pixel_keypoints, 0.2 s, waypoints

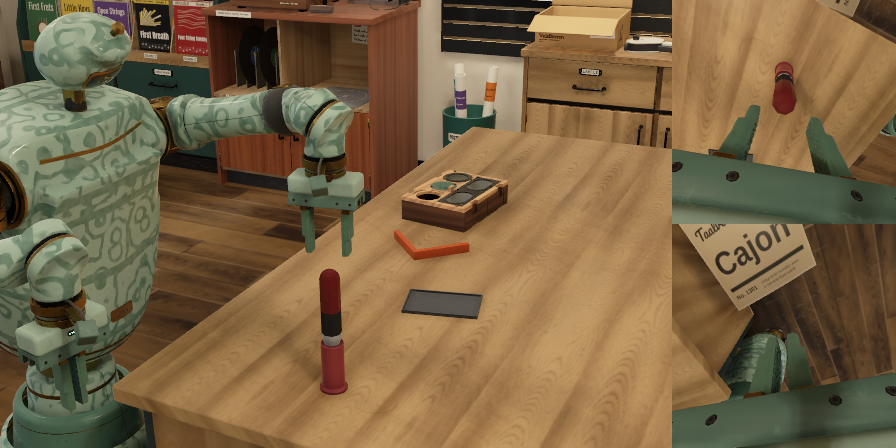R -351 232 1260, 4 93 38, -63 31 -71, 9. L -12 35 1493, 3 92 38, -95 -9 31, 50. Base. Camera 855, -3 -93 -38

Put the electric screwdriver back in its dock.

done
